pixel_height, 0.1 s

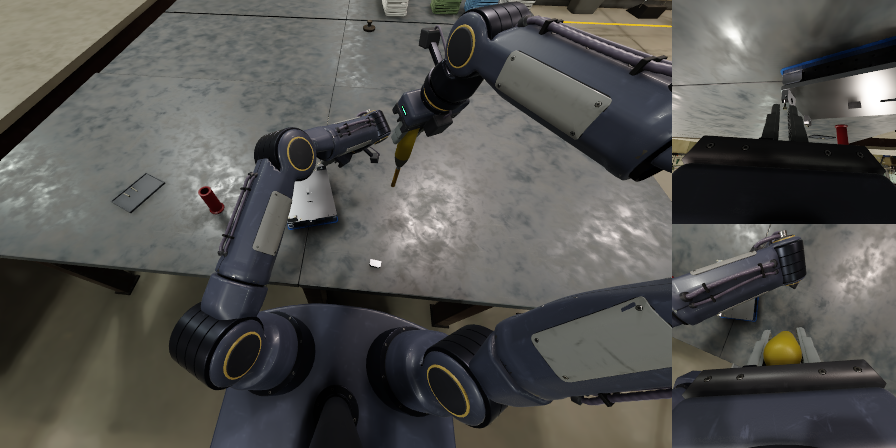R 146 349 424, -16 91 37, 92 0 38, 34. L -32 611 613, -62 76 22, -32 1 -95, 11. Base. Camera 690, 0 86 51, 100 0 0

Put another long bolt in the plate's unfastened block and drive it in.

R405133341500500500466 L325159082501517502500
